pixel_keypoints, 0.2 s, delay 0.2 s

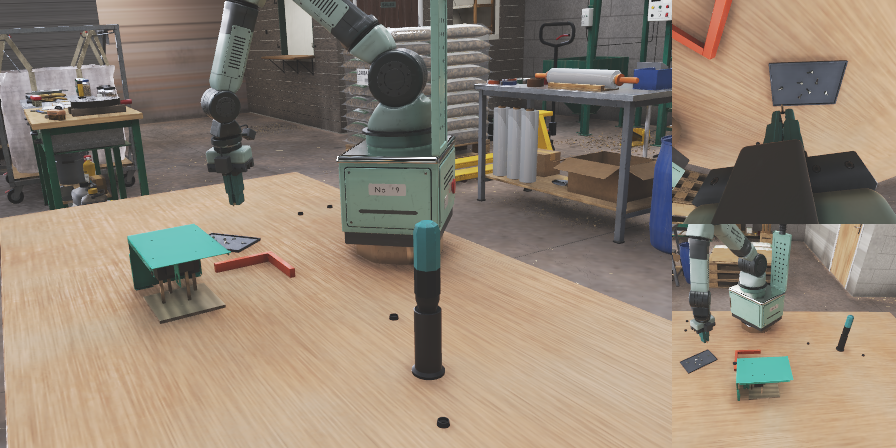R -234 -60 1498, 10 91 39, -95 -3 30, 6. Camera 479, -5 -96 -29

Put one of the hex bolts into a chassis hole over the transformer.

R385366445398437462390437458
